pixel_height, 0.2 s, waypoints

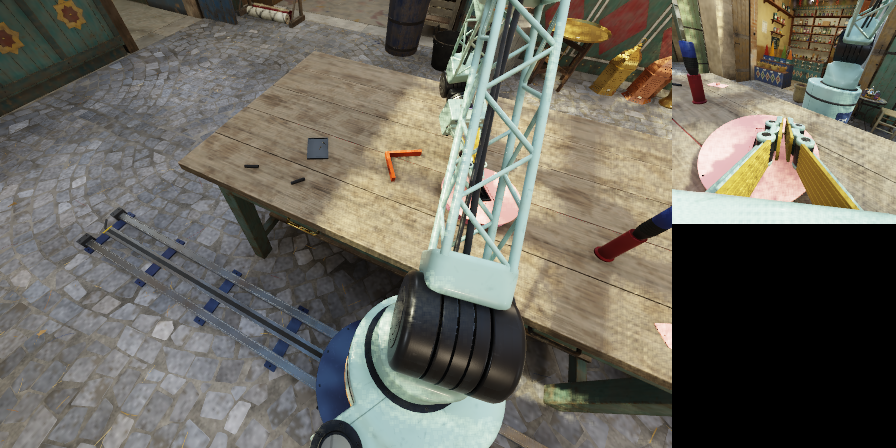R 414 567 558, 4 29 -96, -100 0 -5, 5. Base. Camera 663, 0 83 56, 100 0 0

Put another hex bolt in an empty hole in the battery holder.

R484179084491495499496 B500500500
